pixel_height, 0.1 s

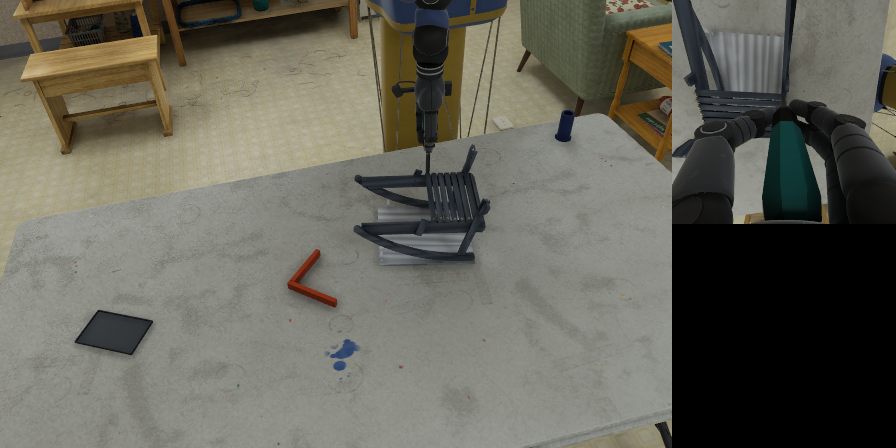R 170 802 1197, 2 100 3, 3 -3 100, 17, tips 0 -23 176, 15 16 177, -15 19 177. Base. Camera 1038, -5 66 75, 100 7 0

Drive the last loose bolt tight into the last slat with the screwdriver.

R427139233500500500485t500520491i500483492m500483493 B500500500
